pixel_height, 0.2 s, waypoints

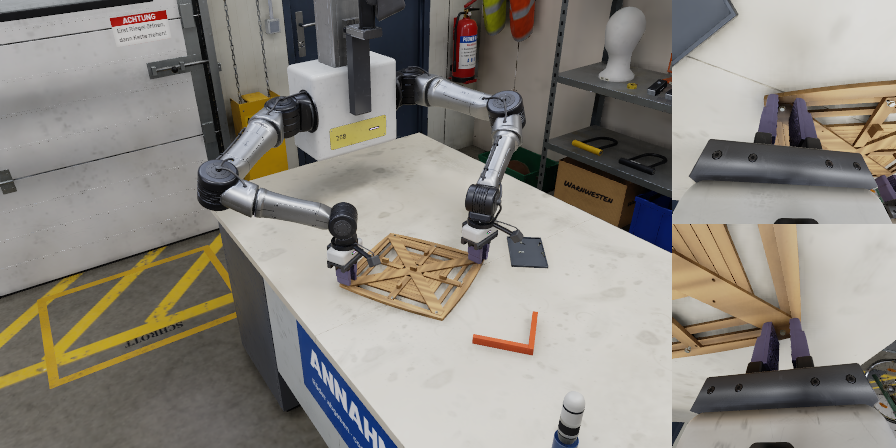R -25 868 1198, 0 100 0, -56 0 -83, 17. L 336 868 1266, 0 100 0, -74 0 -67, 17. Base. Camera 896, -3 51 86, 100 6 0

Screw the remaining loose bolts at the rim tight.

R346276026500500500500 L477255026500395500500 B500500500
